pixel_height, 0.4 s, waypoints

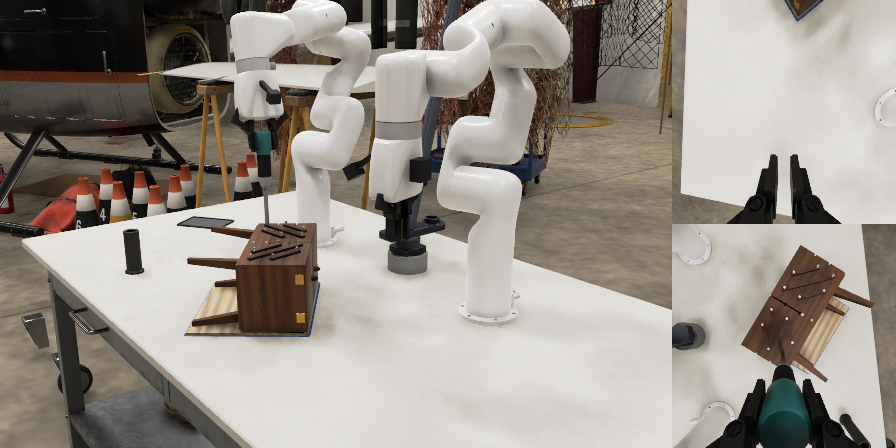R -169 283 1684, 11 97 -23, -88 -1 -47, 37. L 98 354 1229, 0 100 -1, 62 1 78, 12. Camera 635, 0 27 96, 100 2 0

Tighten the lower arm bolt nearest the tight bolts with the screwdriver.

R263131370501500499490 L397224281
